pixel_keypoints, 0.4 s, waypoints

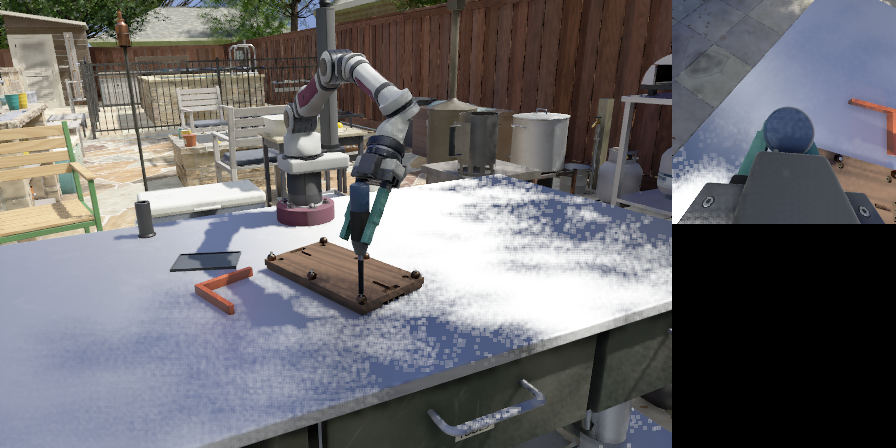R 35 19 858, -32 93 -18, -79 -16 58, 34. Camera 444, -3 -95 -31

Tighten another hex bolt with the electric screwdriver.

R541422501524519513515516490
